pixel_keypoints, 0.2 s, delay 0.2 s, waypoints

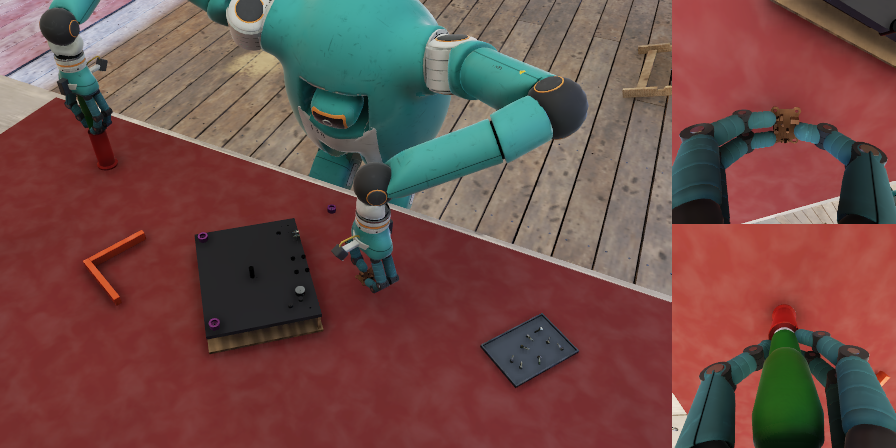R -555 -228 1356, -1 71 70, 89 32 -32, 18, tips 0 -19 145, 12 19 146, -12 12 147. L 62 102 1133, -1 71 70, -56 -59 59, 17, tips 0 19 129, 12 -16 130, -12 -15 130. Base. Camera 918, 1 -71 -70

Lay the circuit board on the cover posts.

R242283504255350503262354506t500524489i500481493m500482492 L520504499517562499520580499t500499500i500501500m500502500 B500500500
